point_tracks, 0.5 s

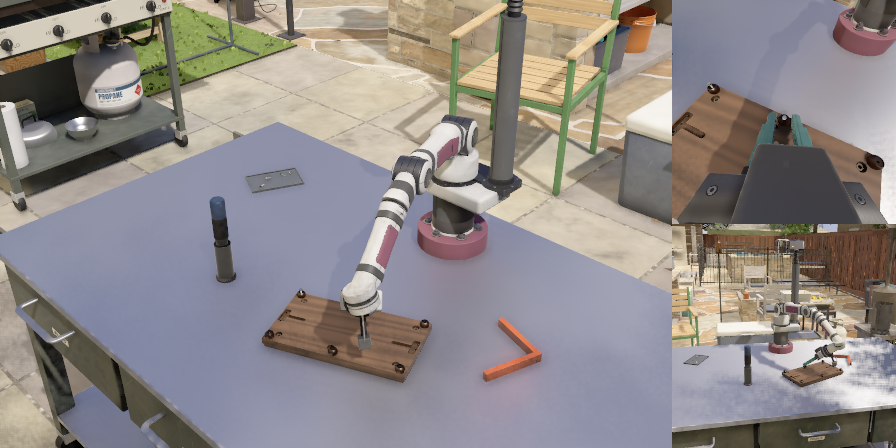R 52 169 1753, 2 15 99, 100 1 -3, 22. Camera 1114, -3 -85 -52
0: (360.1, 299.7, 1.634)
1: (349.9, 302.8, 1.753)
2: (369.8, 303.2, 1.752)

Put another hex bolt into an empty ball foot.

0: (354.1, 292.1, 1.634)
1: (345.9, 296.5, 1.753)
2: (363.3, 295.1, 1.752)
